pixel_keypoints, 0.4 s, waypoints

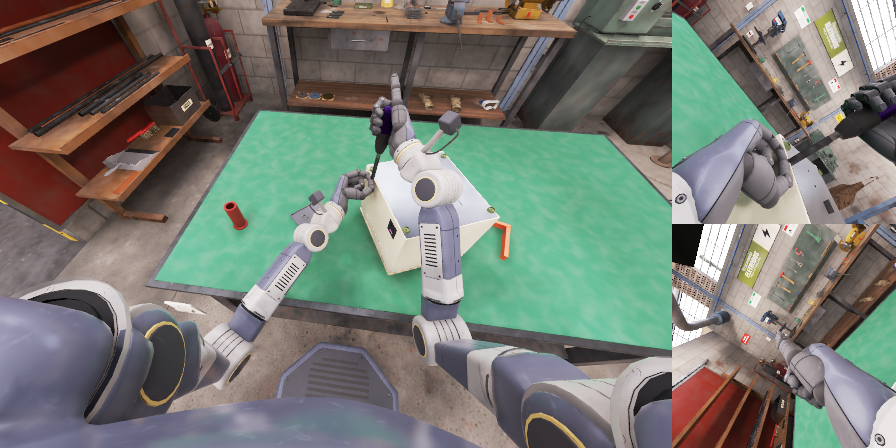R 56 -250 479, -87 -46 16, 47 -73 49, 0, tips 66 95 80, 21 41 75, 5 35 69, -11 33 67, -29 45 75. L 105 -122 613, 96 -28 7, 27 78 -57, 0, tips 18 -40 106, 19 -51 107, 7 -44 66, -11 -42 59, -22 -41 53. Base. Camera 1381, 0 -58 -82

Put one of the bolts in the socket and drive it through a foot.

R578359505524329503528322503t499501500i500500497m500502497r500502497l500500499 L495450499538436499536429499t500497498i501503498m500500500r500500500l500500500 B500500500
